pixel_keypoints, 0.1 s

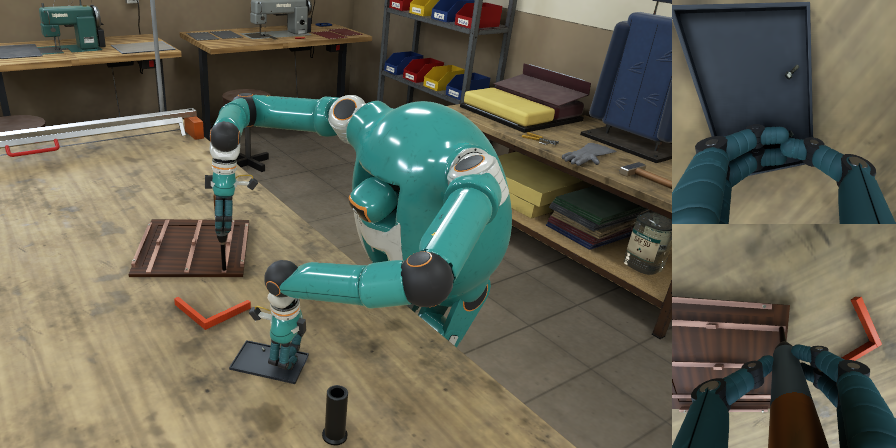R -290 3 1559, -10 91 40, 20 41 -89, 19, tips 0 -18 143, 12 16 145, -12 20 146. L -100 296 1328, 1 81 59, 40 -54 74, 0, tips 0 6 128, 12 -4 130, -12 -4 129. Base. Camera 890, 5 -88 -47

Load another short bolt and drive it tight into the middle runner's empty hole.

R388442504387504500387509509t500527486i500479491m500476491 L449639494455692497449704493t500498499i500501499m500501500 B500500500
